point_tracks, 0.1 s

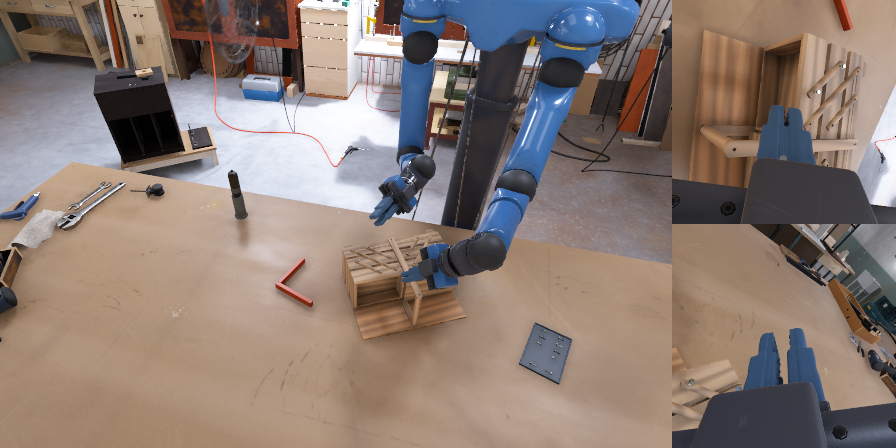R 107 -15 1027, -60 64 -47, -58 -76 -28, 11. L 177 128 979, -56 33 76, -16 -94 29, 2. Base. Camera 948, -1 -75 -67
0: (401.8, 188.9, 1.084)
1: (380.4, 221.8, 1.031)
2: (373.7, 212.4, 1.022)
10: (445.9, 263.2, 0.888)
11: (406.7, 271.3, 0.982)
12: (408.6, 280.1, 0.975)
base: (0.000, 0.000, 0.000)

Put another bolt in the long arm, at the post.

0: (402.5, 188.5, 1.091)
1: (379.9, 216.4, 1.027)
2: (374.5, 206.0, 1.019)
10: (430.9, 252.3, 0.892)
11: (391.8, 258.6, 0.985)
12: (393.9, 266.6, 0.982)
